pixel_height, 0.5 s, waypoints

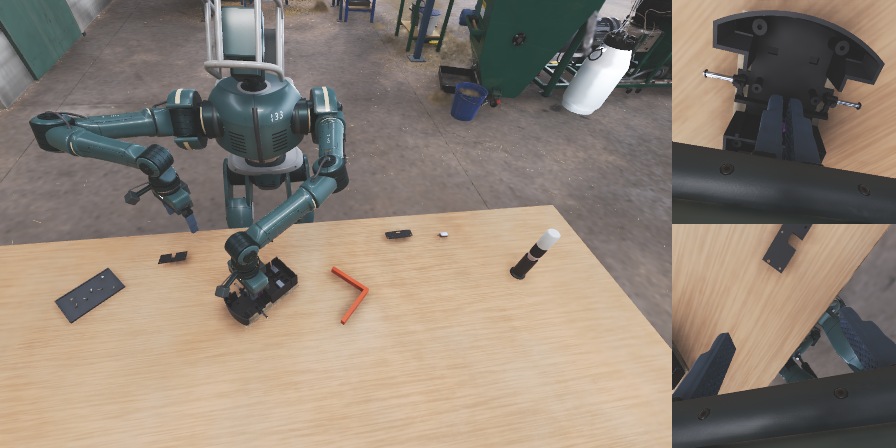R -398 710 611, 1 100 0, -79 0 62, 98. L -182 814 437, -2 100 -2, -72 0 69, 5. Base. Camera 863, 5 75 65, 100 -6 0

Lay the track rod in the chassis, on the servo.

R181218153 L252293047500500500515
